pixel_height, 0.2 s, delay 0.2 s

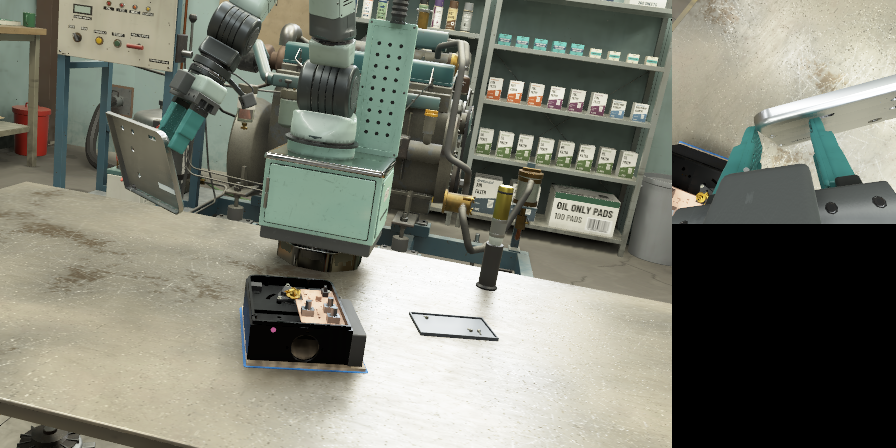R -258 218 1228, -37 89 -25, -61 -3 79, 50. Camera 501, 4 26 97, 99 -14 0

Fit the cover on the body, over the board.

R183142284501454501490
